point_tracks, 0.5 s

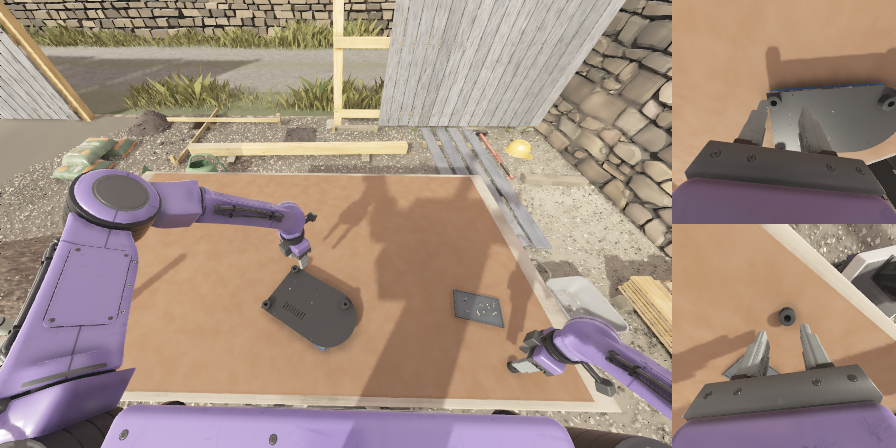R 507 363 620, -1 64 77, -73 52 -44, 44. L -124 116 763, 0 64 77, 70 55 -46, 44. Base. Camera 773, 0 -64 -77
0: (556.2, 347.6, 0.528)
1: (526.9, 348.3, 0.634)
2: (518.3, 366.9, 0.606)
10: (292.6, 236.6, 0.671)
11: (303.9, 264.1, 0.749)
12: (291.9, 252.1, 0.778)
base: (0.000, 0.000, 0.000)

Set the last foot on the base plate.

0: (554.5, 348.6, 0.533)
1: (526.2, 348.9, 0.639)
2: (517.8, 367.7, 0.611)
10: (292.5, 236.6, 0.671)
11: (303.8, 264.1, 0.749)
12: (291.8, 252.2, 0.778)
